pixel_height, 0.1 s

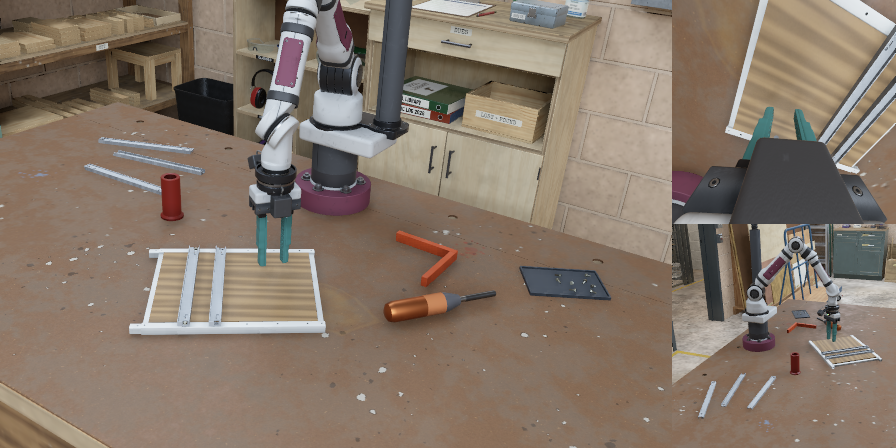R -74 640 1100, -1 100 0, -92 -1 -40, 30. Camera 690, 3 46 89, 100 -6 0

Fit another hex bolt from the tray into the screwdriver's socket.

R301256049500478499500
